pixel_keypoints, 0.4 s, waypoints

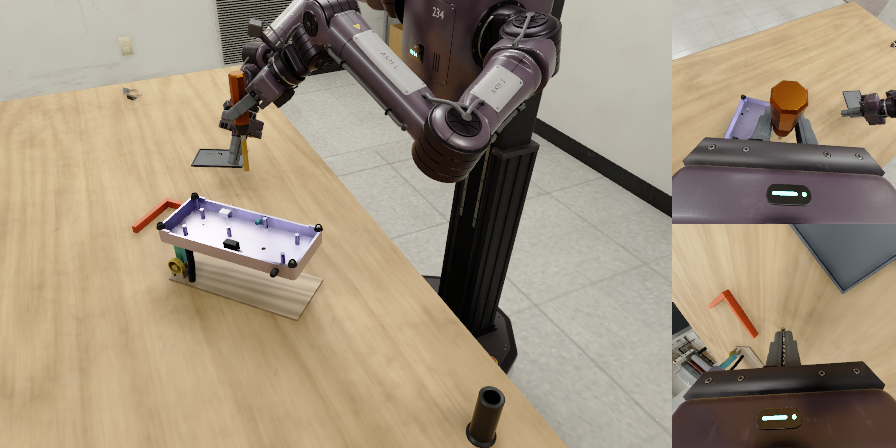R -273 -171 1416, -24 97 4, 63 12 76, 2. L -191 -220 1018, -75 43 50, 19 -59 79, 29. Base. Camera 782, 0 -80 -60

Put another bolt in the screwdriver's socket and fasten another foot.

R416352491400411468401415466 L427276571393316569384328579 B500500500
